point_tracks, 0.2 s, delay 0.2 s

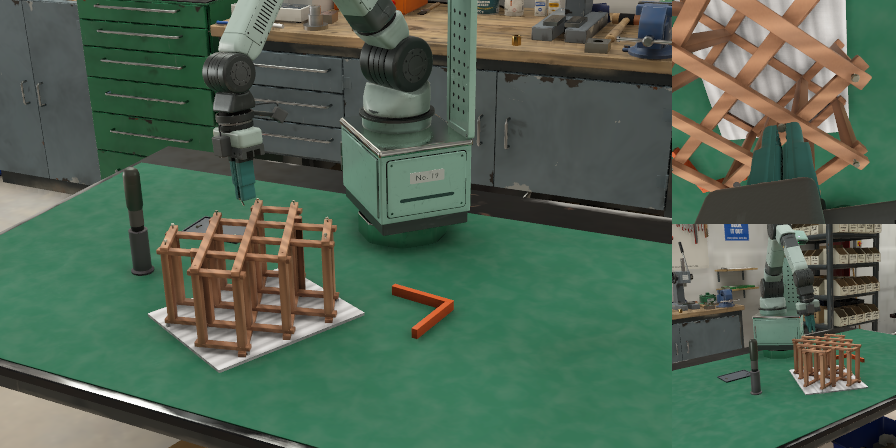R -168 -58 1837, 11 95 29, -61 -17 78, 6. Camera 896, -3 -92 -40
0: (235.7, 128.2, 1.802)
1: (248.1, 192.5, 1.827)
2: (240.7, 190.5, 1.847)

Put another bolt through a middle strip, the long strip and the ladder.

0: (243.0, 132.3, 1.774)
1: (254.9, 197.7, 1.798)
2: (246.4, 197.1, 1.809)
